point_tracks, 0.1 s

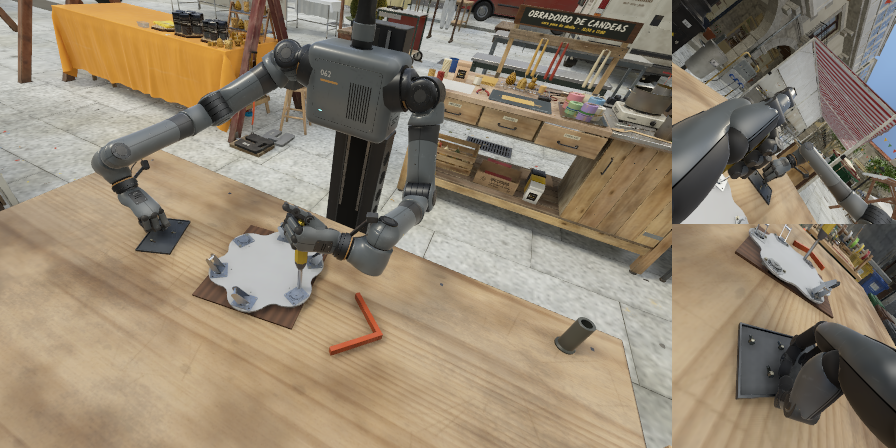R -538 16 973, -9 78 62, 83 40 -38, 0, tips 18 39 107, 25 54 108, 6 45 66, -13 41 59. L -109 -31 751, -63 -62 46, 72 -25 65, 0, tips 70 -93 79, 24 -37 70, 6 -36 68, -12 -33 65. Camera 690, 11 -77 -63
0: (145.0, 195.2, 0.898)
1: (153.8, 227.1, 0.976)
2: (157.9, 229.8, 0.969)
3: (0.018, 0.039, 0.107)
4: (0.025, 0.054, 0.108)
5: (0.006, 0.045, 0.066)
6: (-0.013, 0.041, 0.059)
10: (319.5, 243.3, 0.695)
11: (291.3, 208.7, 0.757)
12: (284.3, 210.6, 0.744)
13: (0.070, -0.093, 0.079)
14: (0.024, -0.037, 0.070)
15: (0.006, -0.036, 0.068)
16: (-0.012, -0.033, 0.065)

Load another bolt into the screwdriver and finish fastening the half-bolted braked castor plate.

0: (145.3, 195.8, 0.893)
1: (154.3, 227.7, 0.972)
2: (158.2, 230.7, 0.963)
3: (0.018, 0.041, 0.106)
4: (0.025, 0.053, 0.108)
5: (0.006, 0.044, 0.067)
6: (-0.013, 0.041, 0.060)
10: (319.6, 246.2, 0.698)
11: (291.5, 211.1, 0.759)
12: (284.5, 213.1, 0.746)
13: (0.067, -0.095, 0.079)
14: (0.024, -0.039, 0.065)
15: (0.006, -0.038, 0.062)
16: (-0.012, -0.036, 0.059)
